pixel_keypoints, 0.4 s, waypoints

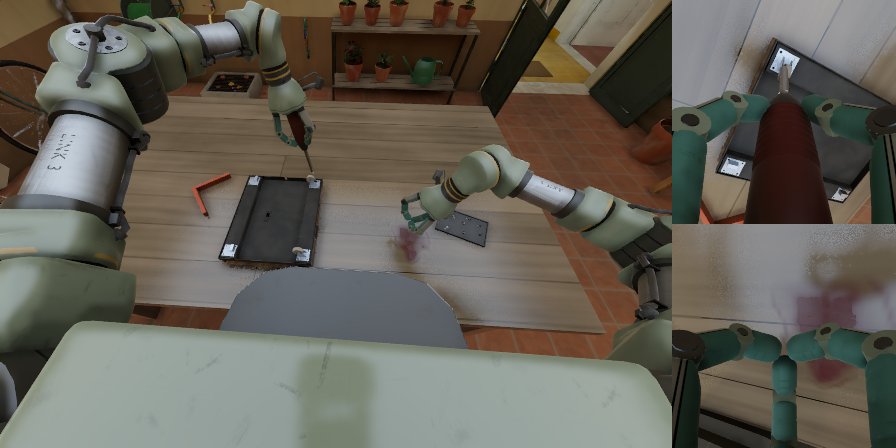R 211 -7 645, -37 44 82, 69 72 -8, 6, tips 0 -11 132, 10 6 133, -9 6 133. L -97 -238 628, 21 61 77, 79 36 -50, 26, tips 0 22 145, 18 -10 145, -18 -10 145. Base. Camera 1367, 0 -53 -85

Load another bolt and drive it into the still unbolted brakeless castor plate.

R618458514587484528590499508t500499500i501500500m499500500 L451314539468380542460376528t501477488i475520481m524513485 B500500500
